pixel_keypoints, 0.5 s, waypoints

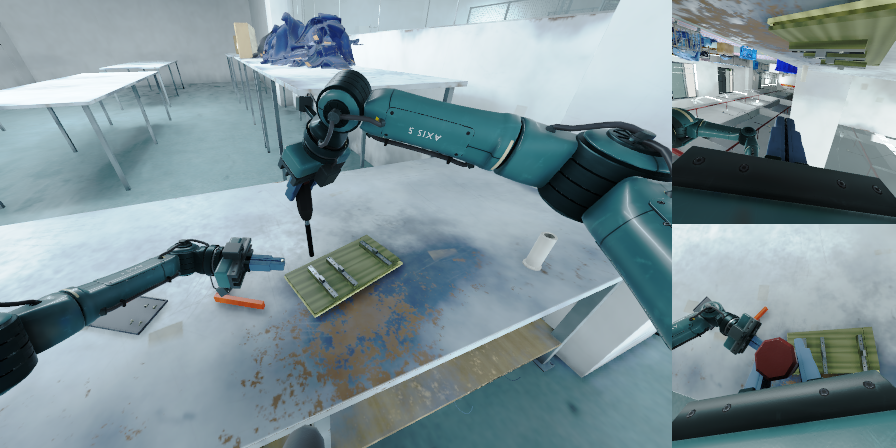R -72 -66 498, -40 45 80, 71 -40 58, 30. L -128 90 571, 100 6 4, 1 -65 76, 2. Base. Camera 1299, 0 -82 -57

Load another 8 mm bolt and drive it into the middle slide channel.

R470378417442442454452437422 L401550488455547478455553485 B500500500
